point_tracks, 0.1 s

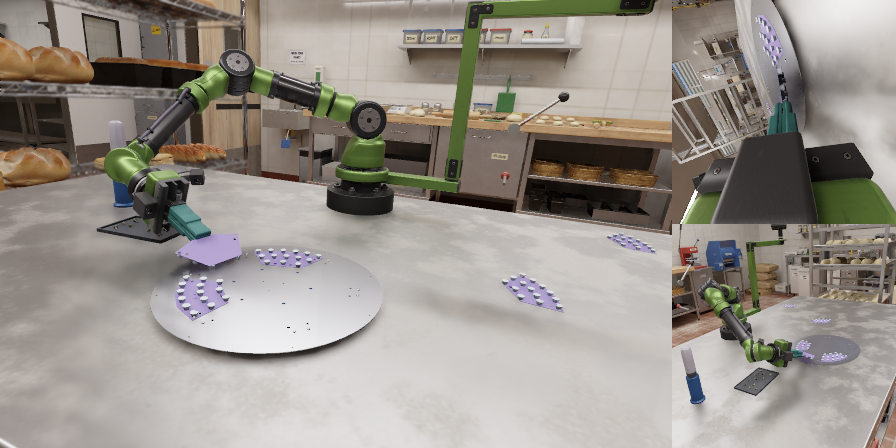R -219 16 636, 73 56 -39, -35 80 48, 0. Camera 263, 5 -95 -30
0: (156.2, 193.3, 0.683)
1: (199.0, 227.9, 0.631)
2: (196.7, 237.8, 0.641)

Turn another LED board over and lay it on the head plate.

0: (156.7, 186.7, 0.694)
1: (199.0, 219.5, 0.642)
2: (196.5, 230.7, 0.653)
